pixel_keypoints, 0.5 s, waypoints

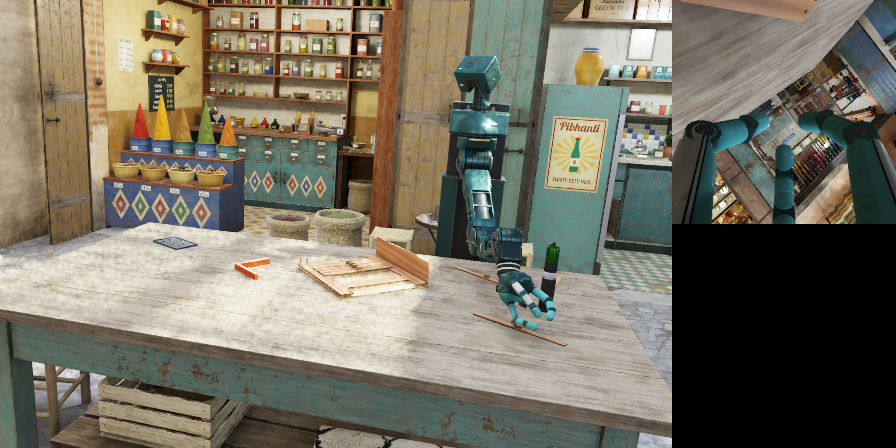R 498 230 1412, 28 57 -77, 47 -78 -41, 34, tips 0 -26 152, 22 12 152, -21 12 152. Base. Camera 605, 5 -97 -23

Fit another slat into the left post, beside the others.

R671581495686649512708630521t500500500i499499500m500500499 B500500499
